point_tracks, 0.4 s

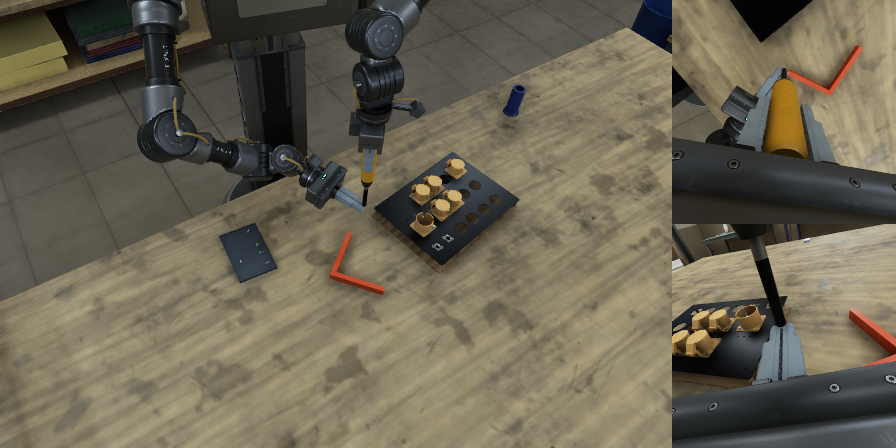R 57 -44 1213, 84 53 -14, -52 68 -52, 1. L 69 -136 1081, -3 60 80, -11 79 -60, 30. Base. Camera 1047, 3 -60 -80
0: (317.1, 178.6, 1.230)
1: (361.1, 201.9, 1.219)
2: (356.7, 207.6, 1.208)
10: (372.7, 115.3, 0.985)
11: (366.8, 167.4, 1.066)
12: (368.5, 150.4, 1.096)
base: (0.000, 0.000, 0.000)

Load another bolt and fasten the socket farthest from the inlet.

0: (317.1, 178.5, 1.232)
1: (362.6, 199.6, 1.224)
2: (355.2, 209.5, 1.205)
10: (372.7, 115.0, 0.985)
11: (367.3, 161.9, 1.075)
12: (368.0, 155.2, 1.087)
